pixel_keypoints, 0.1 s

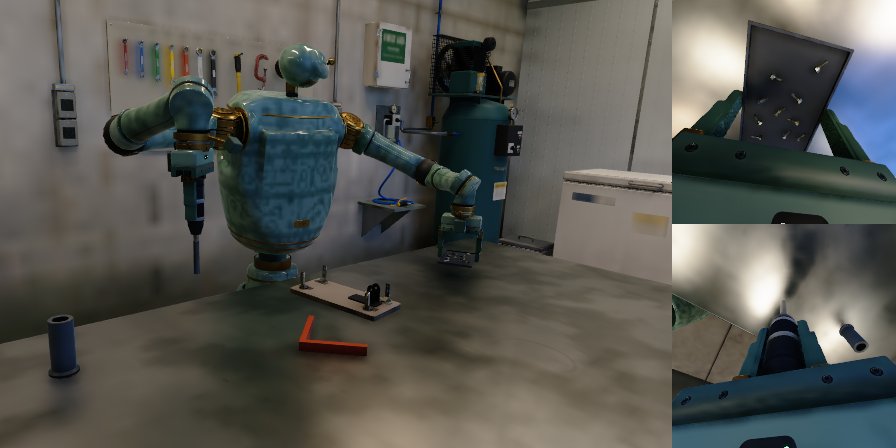R -274 -24 967, -3 98 21, -5 21 -98, 33. L 364 92 1484, -4 98 21, 93 11 -35, 96. Base. Camera 447, 4 -98 -21

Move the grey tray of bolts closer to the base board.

R357386500360478484357481517 L614486486629549487593542485 B500500500
